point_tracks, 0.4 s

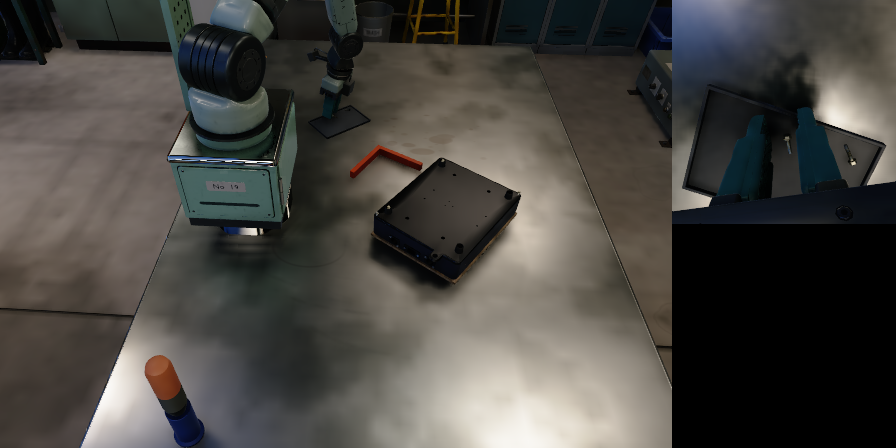R -16 -321 1461, -18 63 76, 44 -64 63, 23. Camera 831, -1 -71 -71
0: (337.2, 73.4, 1.370)
1: (326.0, 113.2, 1.448)
2: (332.7, 105.6, 1.475)

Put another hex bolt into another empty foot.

0: (337.2, 74.9, 1.374)
1: (326.6, 113.9, 1.453)
2: (332.1, 107.7, 1.476)
